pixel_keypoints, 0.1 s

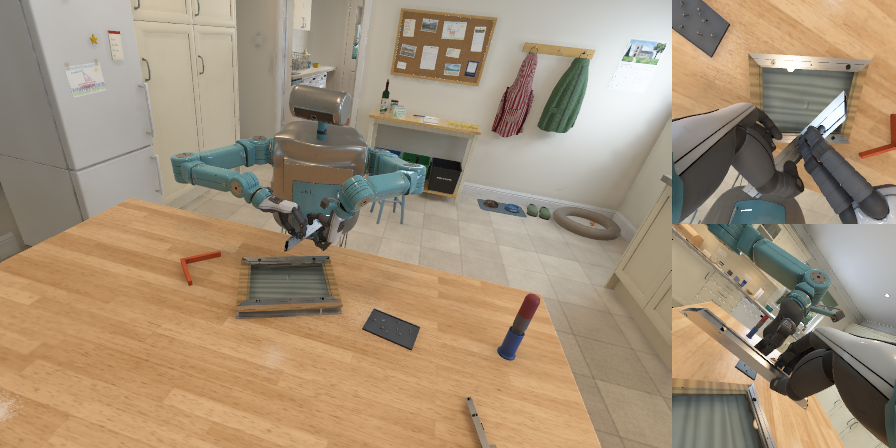R -112 31 1036, 38 90 23, 79 -19 -59, 8, tips 15 35 124, 23 59 125, 6 59 125. L -79 22 1061, -80 2 61, -25 -93 -29, 25, tips 16 -19 106, 16 -74 108, 6 -44 75. Base. Camera 1501, 10 -87 -48

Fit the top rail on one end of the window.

R445459500459515497464513503t502518493i498490496m499492496 L501508509467497507472521509t500500500i500500500m500500500 B500500500
